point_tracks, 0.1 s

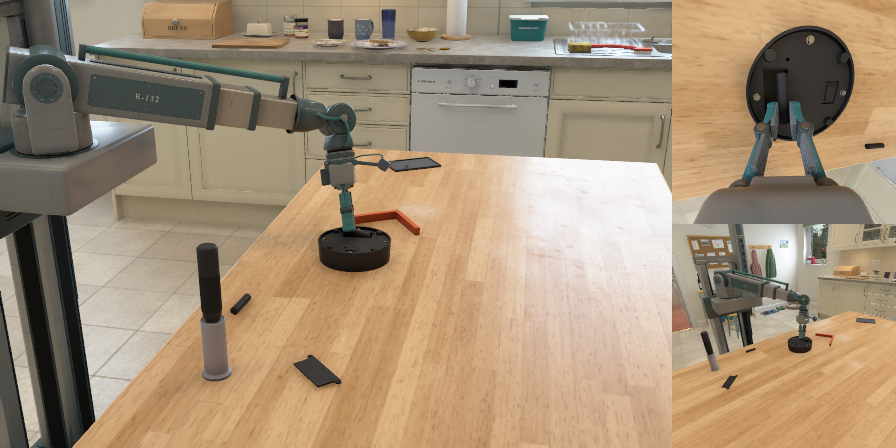R 28 0 1714, 12 99 8, -9 9 -99, 14. Base. Camera 674, -2 -93 -36
0: (341.2, 168.6, 1.705)
1: (348.4, 222.4, 1.731)
2: (347.3, 223.8, 1.697)
base: (0.000, 0.000, 0.000)

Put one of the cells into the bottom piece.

0: (342.1, 172.7, 1.710)
1: (349.2, 226.5, 1.733)
2: (348.2, 227.7, 1.704)
